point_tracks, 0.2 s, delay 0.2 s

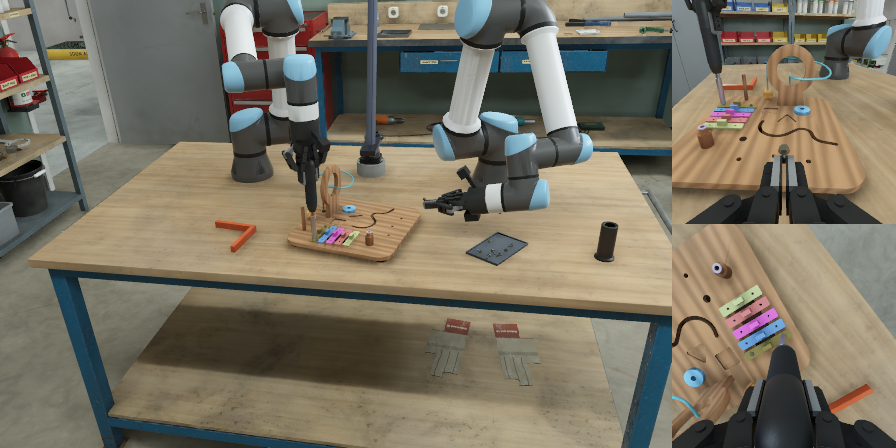R -72 -130 1532, 6 89 45, -81 30 -50, 30. L 264 -55 1608, -89 6 45, 38 -44 81, 3. Camera 796, -5 -89 -46
0: (303.7, 128.0, 1.478)
1: (315.4, 170.2, 1.545)
2: (299.2, 175.2, 1.520)
10: (476.1, 199.2, 1.554)
11: (433.0, 201.1, 1.617)
12: (431.0, 204.5, 1.598)

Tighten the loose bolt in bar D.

0: (303.7, 128.4, 1.479)
1: (313.9, 171.0, 1.543)
2: (300.8, 175.1, 1.523)
10: (476.1, 199.2, 1.554)
11: (432.9, 201.3, 1.616)
12: (431.1, 204.3, 1.599)
